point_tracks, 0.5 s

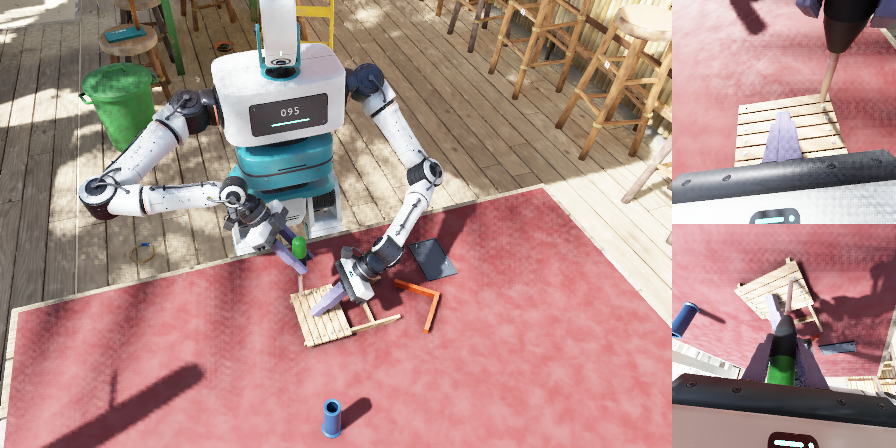R -80 98 1301, 61 67 43, 28 -69 67, 35. L -50 233 1369, -69 64 33, -32 -68 66, 0. Base. Camera 1186, 1 -69 -72
0: (272.3, 230.3, 1.249)
1: (299.9, 269.6, 1.283)
2: (306.9, 253.6, 1.319)
10: (347.5, 282.8, 1.329)
11: (315.1, 307.0, 1.375)
12: (317.3, 313.0, 1.362)
base: (0.000, 0.000, 0.000)

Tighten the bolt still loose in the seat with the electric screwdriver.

0: (273.3, 229.0, 1.254)
1: (303.1, 262.9, 1.299)
2: (305.6, 257.1, 1.312)
10: (347.5, 284.4, 1.337)
11: (315.7, 308.4, 1.385)
12: (317.9, 314.3, 1.372)
